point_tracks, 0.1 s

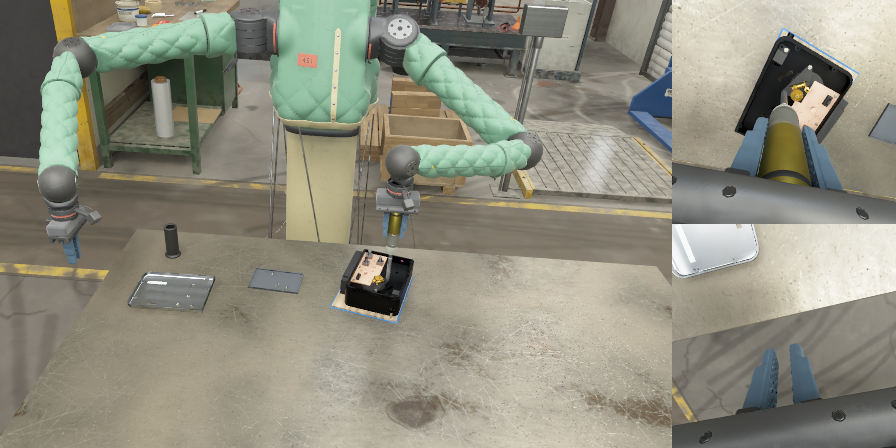R -669 82 1491, -5 86 51, -5 51 -86, 14. L 156 23 1581, -6 86 51, -100 -8 1, 34. Base. Camera 1041, 5 -86 -51
0: (64.3, 214.7, 1.430)
1: (75.9, 251.6, 1.506)
2: (70.2, 259.0, 1.477)
10: (397.6, 192.1, 1.519)
11: (382.6, 230.6, 1.581)
12: (402.4, 232.1, 1.580)
base: (0.000, 0.000, 0.000)

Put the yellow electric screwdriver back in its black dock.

0: (64.3, 214.5, 1.430)
1: (75.9, 251.4, 1.506)
2: (70.1, 258.9, 1.477)
10: (394.0, 187.4, 1.509)
11: (385.3, 226.7, 1.571)
12: (393.1, 227.3, 1.570)
